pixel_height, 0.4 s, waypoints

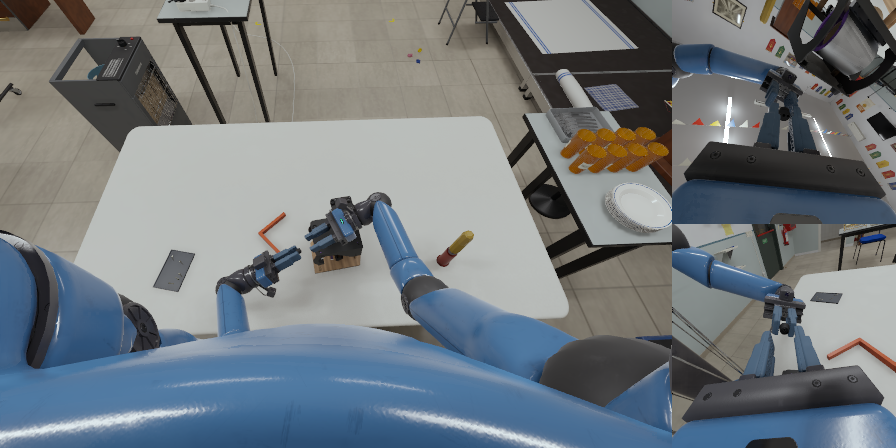R -70 740 325, -87 27 -41, -42 4 91, 30. L -122 763 299, 88 -23 41, -31 38 87, 17. Base. Camera 977, 0 89 46, 100 0 0

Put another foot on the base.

R311241237500500500500 L294252218504499497483 B500500500
